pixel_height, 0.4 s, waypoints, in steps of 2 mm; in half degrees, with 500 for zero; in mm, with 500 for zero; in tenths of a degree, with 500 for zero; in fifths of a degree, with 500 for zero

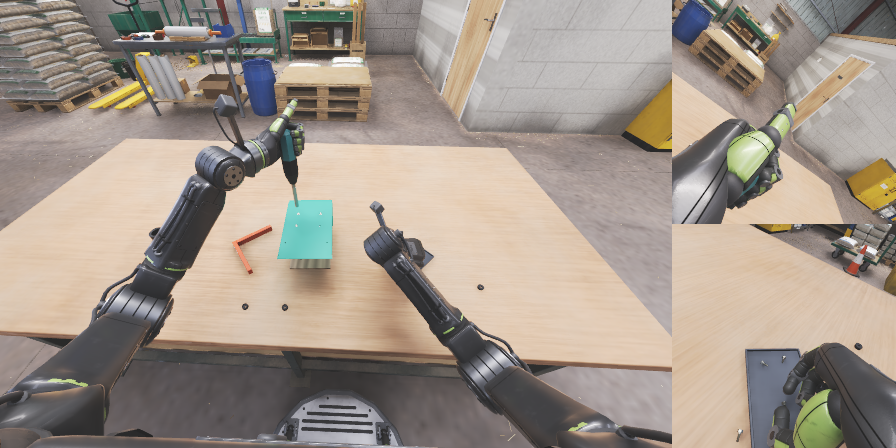R 186 567 401, -7 94 33, 98 0 19, 5, tips 18 32 106, 18 62 107, 6 43 74, -10 40 66, -21 39 59. L -47 252 514, 95 12 27, 28 -2 -96, 0, tips 65 -96 80, 23 -35 66, 5 -34 70, -11 -34 72, -28 -40 76. Base. Head 2 47. Camera 1367, 0 73 68, 100 0 0

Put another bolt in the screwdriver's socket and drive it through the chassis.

R411244401500517500497t500501500i500499501m500500499r500500499l500500500 L314133558500500501500t500500500i500499495m500498494r500499495l500500498 B500500500
